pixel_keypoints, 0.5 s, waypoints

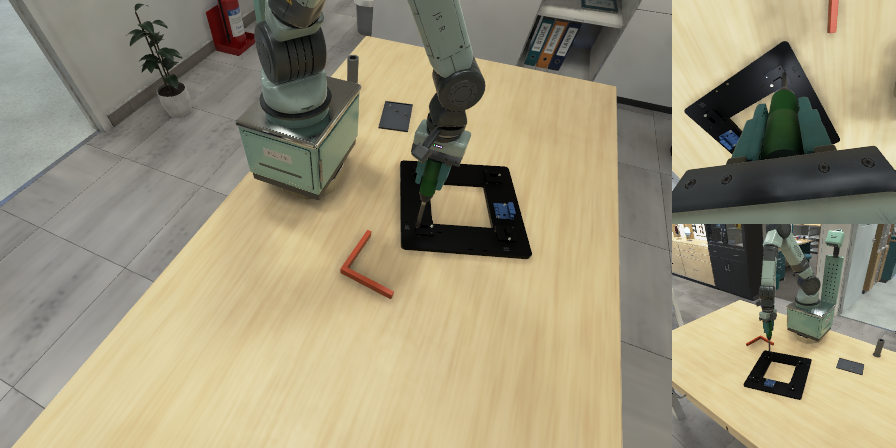R 199 -95 763, 1 61 79, -89 -35 28, 33. Camera 743, -1 -61 -79

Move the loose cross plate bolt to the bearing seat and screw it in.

R608351484599424492590420480
